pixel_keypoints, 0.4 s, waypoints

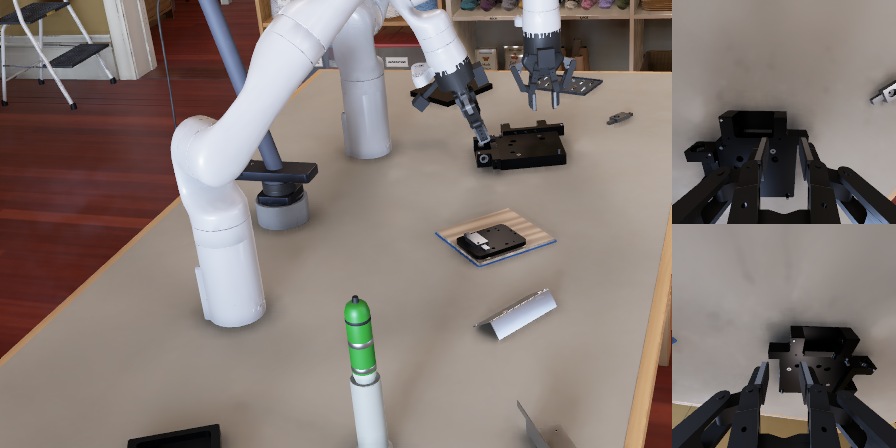R 279 -188 2017, 45 80 40, 0 -44 90, 34. L 428 -260 2131, 12 89 44, 99 -10 -7, 34. Camera 851, -12 -89 -44

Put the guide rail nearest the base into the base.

R610283513635369512633355512 L700232505715314505689317505
